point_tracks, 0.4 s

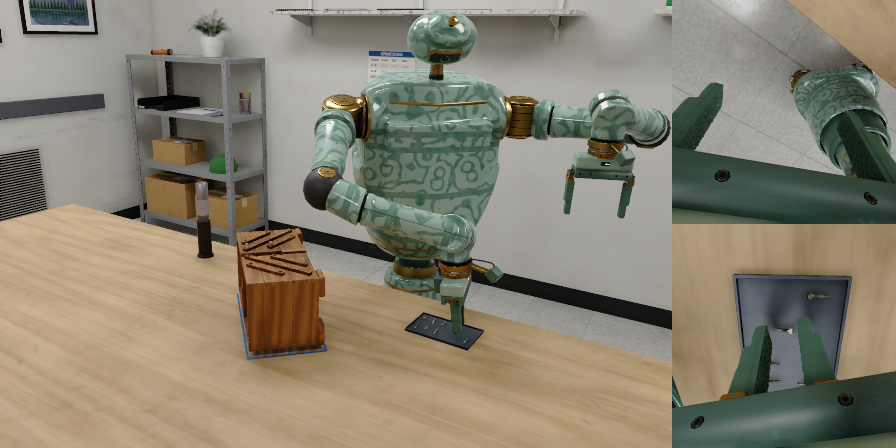R 267 215 1251, 11 93 35, -35 37 -86, 24. L 557 -30 1237, -2 95 32, -98 -8 17, 100. Base. Camera 626, 2 -95 -32
0: (455.0, 272.2, 1.208)
1: (458.8, 316.5, 1.270)
2: (455.5, 326.9, 1.232)
10: (602.7, 154.2, 1.198)
11: (564.1, 207.0, 1.247)
12: (622.8, 211.1, 1.227)
base: (0.000, 0.000, 0.000)

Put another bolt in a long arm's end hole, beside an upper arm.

0: (444.2, 278.4, 1.191)
1: (454.0, 315.4, 1.267)
2: (459.1, 327.9, 1.228)
10: (602.7, 154.3, 1.198)
11: (564.1, 207.0, 1.247)
12: (622.8, 211.2, 1.227)
